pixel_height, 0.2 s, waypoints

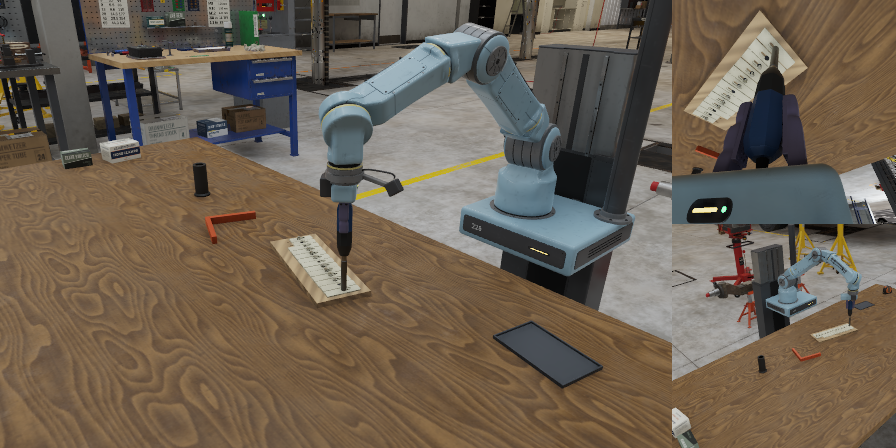R 17 389 887, 0 100 0, -10 0 -99, 28. Base. Camera 551, 0 40 92, 100 0 0

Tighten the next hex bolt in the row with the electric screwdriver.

R342223163497500498472
